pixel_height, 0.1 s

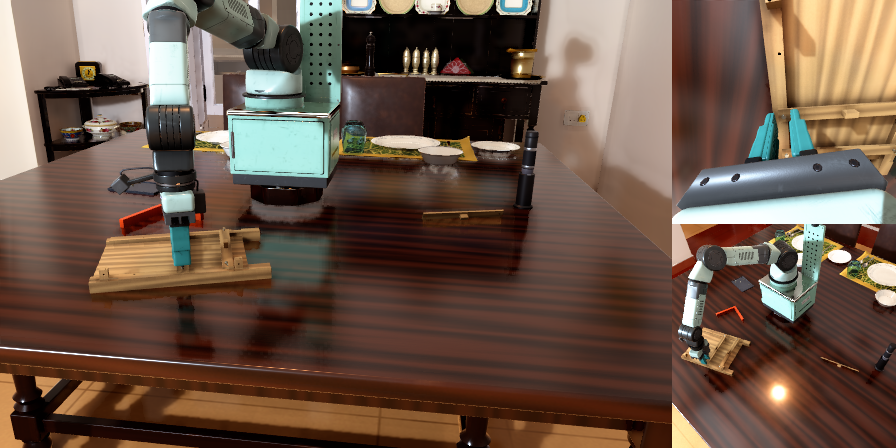R -266 378 910, 0 100 0, -34 0 94, 20. Camera 429, 0 33 94, 100 -1 0

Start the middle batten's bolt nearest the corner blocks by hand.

R180255051500548500500
